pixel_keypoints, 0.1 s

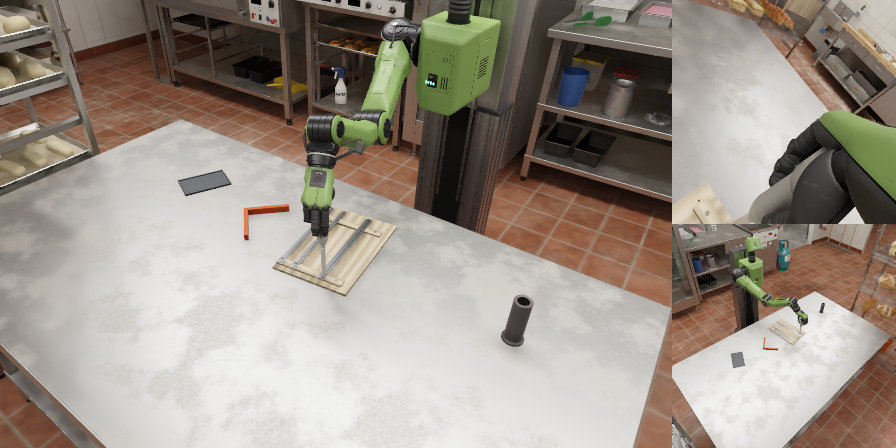R -32 10 1136, -4 82 58, -14 57 -81, 22, tips 15 20 124, 24 57 125, 6 57 125, -11 43 57. Base. Camera 845, 0 -81 -59

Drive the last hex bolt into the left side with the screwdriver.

R485436500484498496482509507t501520495i498490496m500492496r500500499 B500500500
